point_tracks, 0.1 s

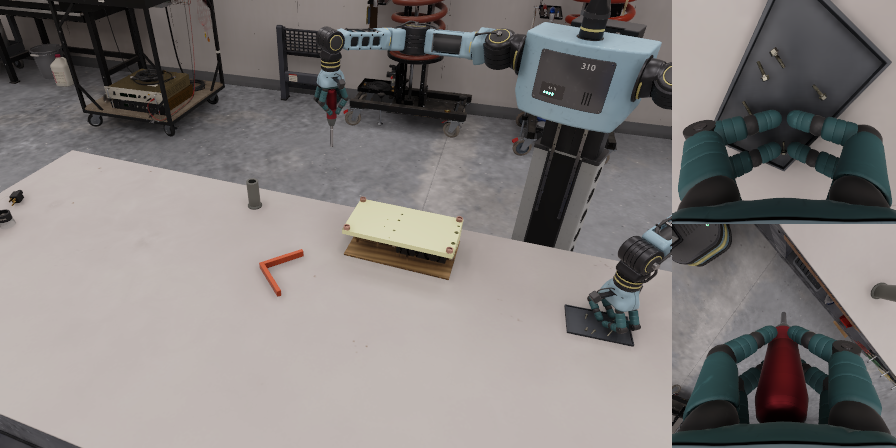R -16 -372 1621, 1 80 59, -91 25 -34, 9, tips 18 -14 129, 19 11 128, -19 10 128, -19 -12 128. L 671 249 1238, -3 81 58, -27 -57 78, 4, tips 19 10 109, 19 -10 109, -19 -11 109, -19 11 110. Base. Camera 929, 0 -81 -59
0: (329.7, 72.1, 1.549)
1: (334.3, 107.6, 1.625)
2: (326.0, 109.2, 1.616)
3: (0.018, -0.014, 0.129)
4: (0.019, 0.011, 0.128)
5: (-0.019, 0.010, 0.128)
6: (-0.019, -0.012, 0.128)
10: (623.1, 287.6, 1.168)
11: (602.2, 319.8, 1.247)
12: (608.9, 326.8, 1.229)
13: (0.019, 0.010, 0.109)
14: (0.019, -0.010, 0.109)
15: (-0.019, -0.011, 0.109)
16: (-0.019, 0.011, 0.110)
base: (0.000, 0.000, 0.000)

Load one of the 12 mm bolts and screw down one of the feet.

0: (329.9, 71.8, 1.548)
1: (333.1, 107.7, 1.623)
2: (327.5, 108.7, 1.616)
3: (0.018, -0.008, 0.127)
4: (0.021, -0.002, 0.122)
5: (-0.017, 0.001, 0.124)
6: (-0.017, 0.001, 0.122)
10: (622.4, 288.7, 1.171)
11: (601.6, 320.8, 1.250)
12: (608.3, 327.7, 1.231)
15: (-0.019, -0.010, 0.110)
16: (-0.019, 0.010, 0.109)
